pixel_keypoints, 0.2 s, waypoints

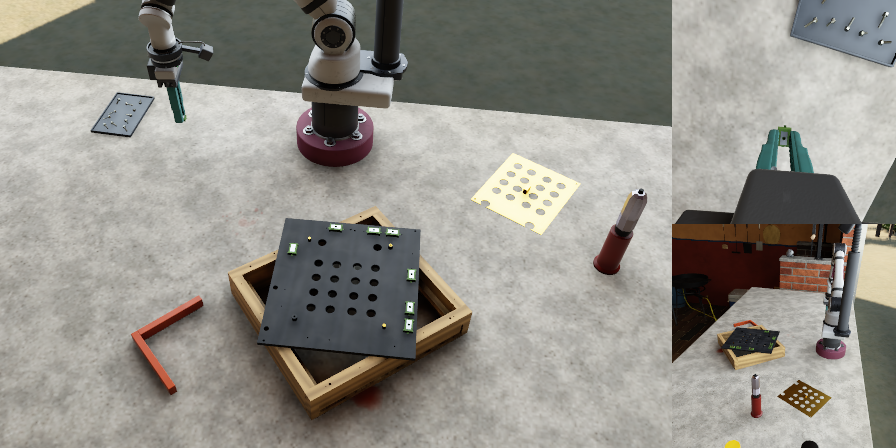R -342 -240 1451, 1 68 74, 1 -74 68, 12. Camera 966, 0 -68 -73

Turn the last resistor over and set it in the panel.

R329282471341358475339349469
